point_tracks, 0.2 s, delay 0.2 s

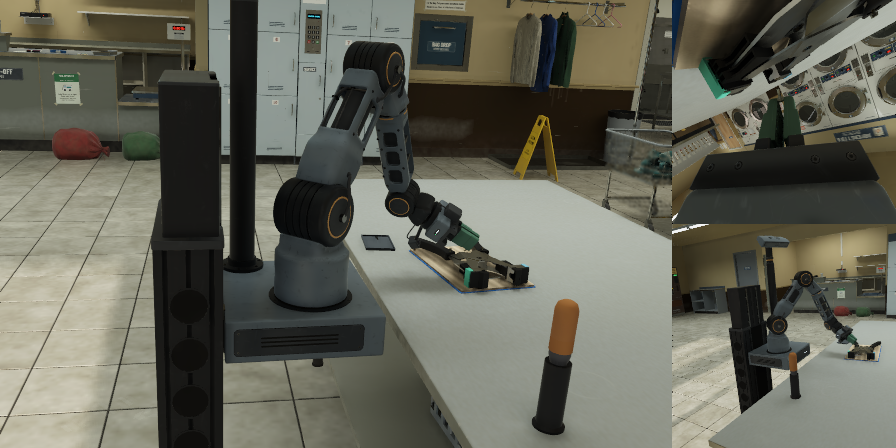R 310 38 1536, 84 53 10, 23 -53 82, 5. Base. Camera 567, 5 -96 -29
0: (426.3, 212.0, 1.524)
1: (468.9, 242.5, 1.526)
2: (469.7, 236.6, 1.546)
base: (0.000, 0.000, 0.000)

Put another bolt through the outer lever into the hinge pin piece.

0: (435.4, 223.8, 1.493)
1: (480.5, 250.1, 1.505)
2: (478.4, 247.0, 1.524)
